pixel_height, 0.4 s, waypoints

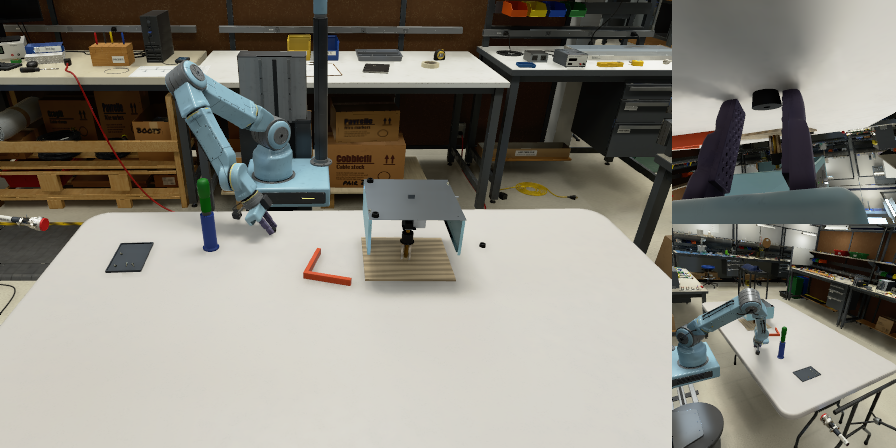R -192 795 1406, 57 82 -8, 14 0 99, 29. Base. Camera 811, 0 49 87, 100 -1 0

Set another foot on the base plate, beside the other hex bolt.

R272224016500500500495
